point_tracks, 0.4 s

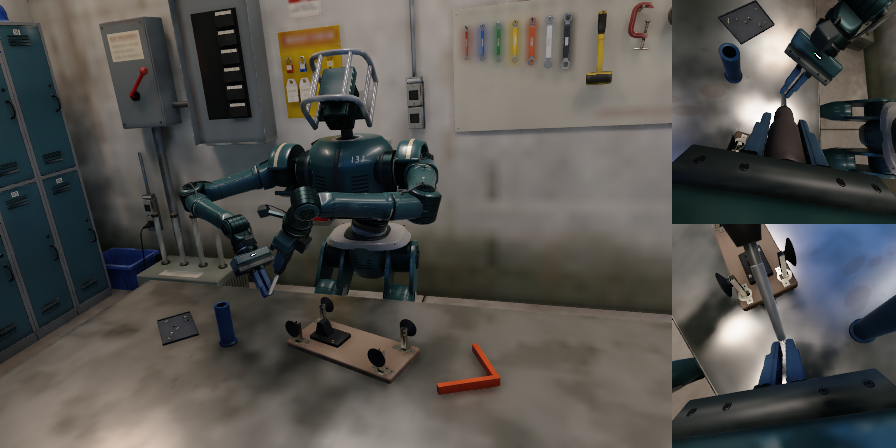R -190 187 1351, 46 86 -20, -77 28 -58, 7. L -134 90 1234, -32 65 69, 48 -52 70, 36. Base. Camera 677, -10 -94 -32
0: (247.6, 252.8, 1.375)
1: (270.2, 289.0, 1.359)
2: (262.0, 292.5, 1.344)
10: (294.0, 228.1, 1.150)
11: (287.8, 252.2, 1.253)
12: (275.5, 265.0, 1.214)
base: (0.000, 0.000, 0.000)

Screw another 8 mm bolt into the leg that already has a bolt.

0: (245.9, 251.8, 1.377)
1: (269.0, 287.8, 1.362)
2: (259.9, 291.6, 1.345)
10: (295.1, 226.0, 1.145)
11: (285.0, 254.5, 1.235)
12: (280.6, 259.1, 1.221)
